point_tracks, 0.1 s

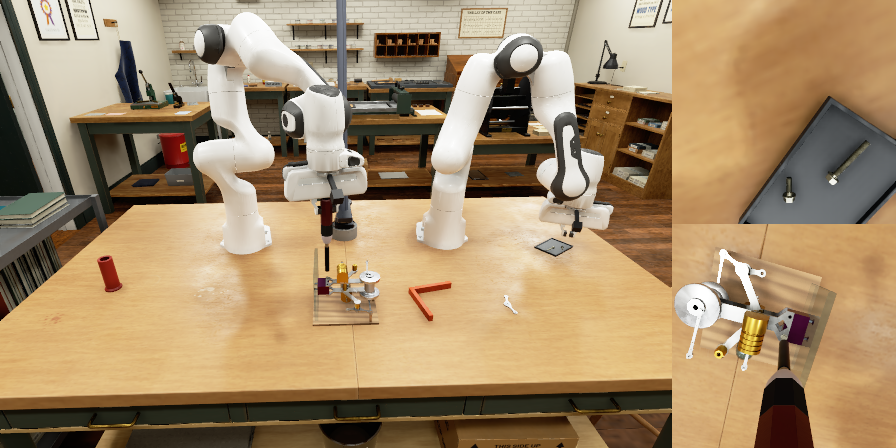R -24 -39 955, 0 90 43, -96 13 -25, 28. L 791 31 1308, 1 90 43, -92 -16 35, 10. Camera 674, -1 -90 -43
0: (324.7, 160.5, 0.903)
1: (334.7, 206.3, 0.961)
2: (316.0, 208.5, 0.949)
10: (576.4, 199.4, 1.257)
11: (562.3, 231.4, 1.313)
12: (572.3, 232.9, 1.303)

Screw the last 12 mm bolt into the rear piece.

0: (324.7, 160.1, 0.902)
1: (329.3, 206.6, 0.957)
2: (321.5, 207.5, 0.952)
10: (574.6, 202.8, 1.267)
11: (560.0, 234.3, 1.325)
12: (571.2, 235.9, 1.313)
